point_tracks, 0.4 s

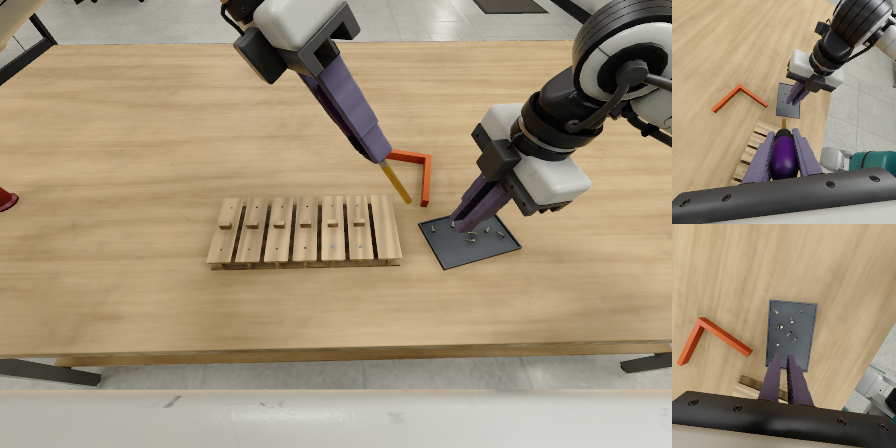R 203 -6 434, -9 50 86, 22 85 -47, 11. L 38 -95 320, 55 49 68, 44 52 -73, 31. Base. Camera 410, 0 -58 -82
0: (510.9, 168.2, 0.331)
1: (458.4, 211.0, 0.442)
2: (467.0, 227.5, 0.427)
10: (303.4, 46.9, 0.238)
11: (380.0, 148.9, 0.301)
12: (356.8, 135.4, 0.338)
base: (0.000, 0.000, 0.000)

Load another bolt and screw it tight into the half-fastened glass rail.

0: (521.4, 165.4, 0.336)
1: (471.7, 213.7, 0.443)
2: (475.9, 229.6, 0.425)
10: (303.1, 46.1, 0.237)
11: (372.2, 144.1, 0.312)
12: (363.2, 138.8, 0.326)
